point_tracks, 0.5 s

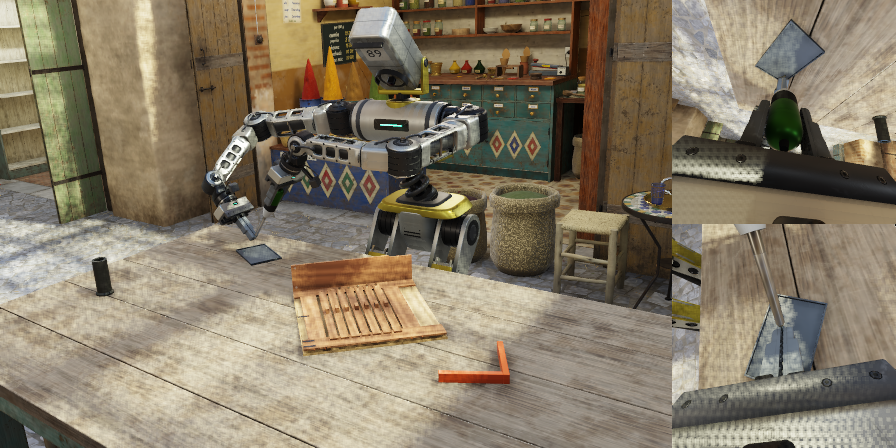R -253 34 1964, 60 77 -20, -60 28 -75, 2. L -178 -71 1864, -42 69 59, -60 28 -75, 36. Base. Camera 677, -6 -95 -30
0: (228.4, 203.9, 1.988)
1: (253.6, 233.4, 1.972)
2: (248.6, 235.5, 1.956)
10: (288.6, 167.0, 1.793)
11: (266.3, 200.5, 1.843)
12: (279.4, 195.7, 1.884)
base: (0.000, 0.000, 0.000)

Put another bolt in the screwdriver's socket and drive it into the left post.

0: (228.7, 203.6, 1.986)
1: (253.9, 232.9, 1.969)
2: (249.2, 234.8, 1.954)
10: (288.9, 166.9, 1.796)
11: (267.5, 199.9, 1.849)
12: (278.2, 196.1, 1.883)
